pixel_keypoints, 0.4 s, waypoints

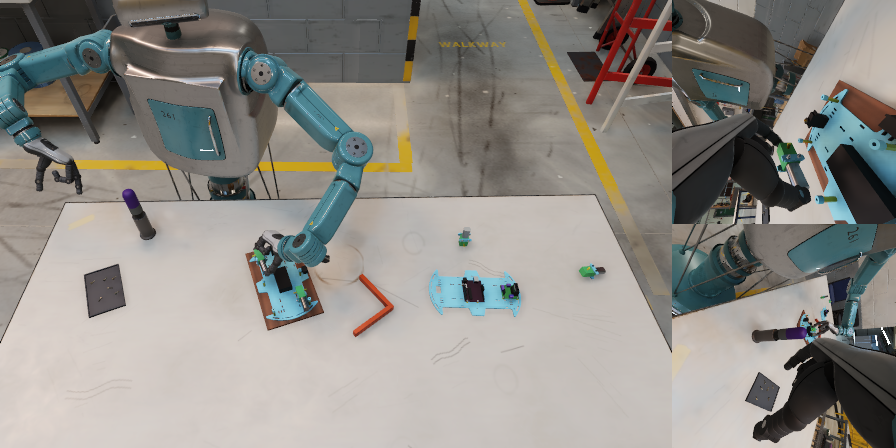R -749 -97 1307, -12 94 33, 99 7 14, 58, tips 15 -3 124, 15 96 126, 6 43 74. L -201 98 1311, -52 62 59, 44 78 -44, 43, tips 16 -8 124, 16 -87 125, 6 -45 63. Base. Camera 1148, -1 -64 -77

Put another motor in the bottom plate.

R222380500212444500238447500t500501500m500500500 L449517510433568511427547508t501483499i501515499m500500501
